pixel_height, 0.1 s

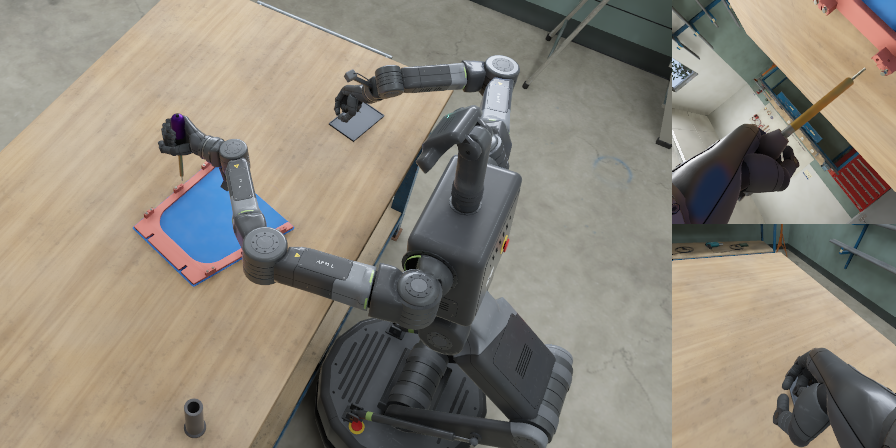R 192 1546 1498, -35 88 -30, -27 21 94, 0, tips 17 36 106, 18 58 108, 7 43 74, -10 41 66, -21 39 59. L -277 1431 1256, -99 10 -13, 12 -14 -98, 0, tips 36 -63 103, 20 -35 71, 6 -34 70, -9 -30 67, -21 -29 65. Base. Camera 1631, 10 80 59, 99 -12 0

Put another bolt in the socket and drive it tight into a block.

R348107082512525490500t500500500i500500500m500500500r500500500l500500501 L152143188499500499500t499498499i501492485m500490488r499489486l499490482 B500500500
